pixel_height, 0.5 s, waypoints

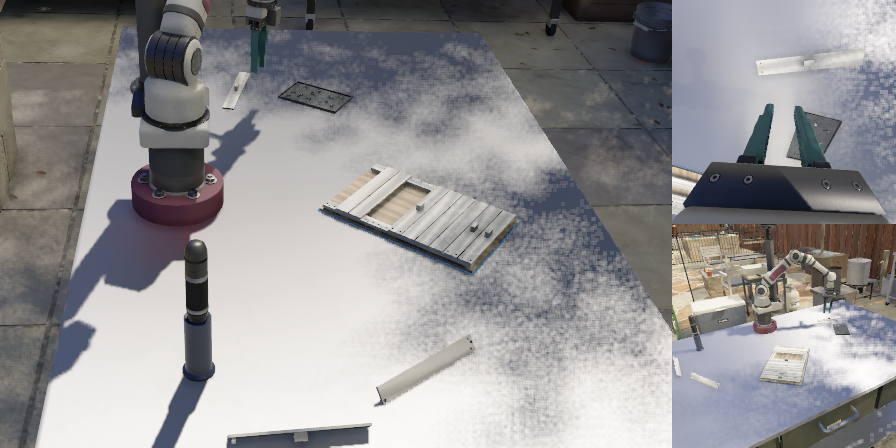R -119 831 1857, -3 100 -6, 30 6 95, 30. Camera 925, 4 56 83, 100 -7 0

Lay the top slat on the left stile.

R236068057507478498500
